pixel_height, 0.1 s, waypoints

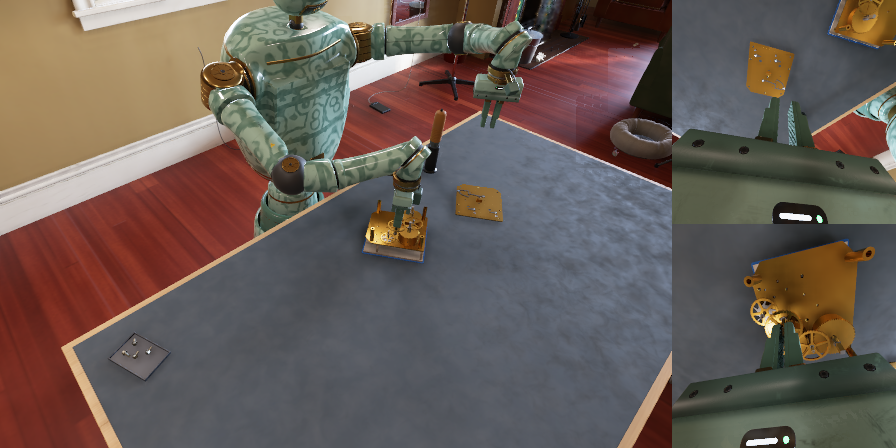R 168 764 844, -6 100 -3, 21 4 98, 4. L 409 558 1015, 0 100 0, -98 0 22, 14. Base. Camera 866, 0 68 74, 100 0 0

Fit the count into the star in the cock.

R398223098499506499496 L487121307 B500500500
